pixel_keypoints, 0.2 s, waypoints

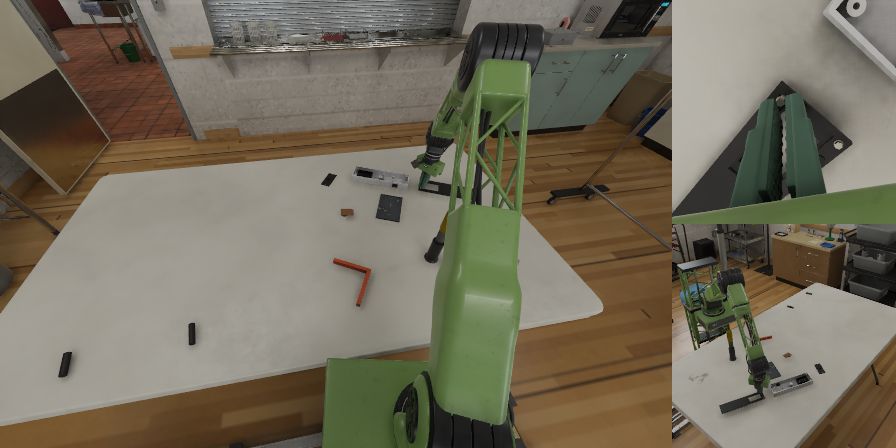R 383 -162 1134, -7 76 65, -60 -55 58, 6. Base. Head 2 48. Camera 747, 0 -67 -74

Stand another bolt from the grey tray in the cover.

R592408500585446503583444497 B500500500
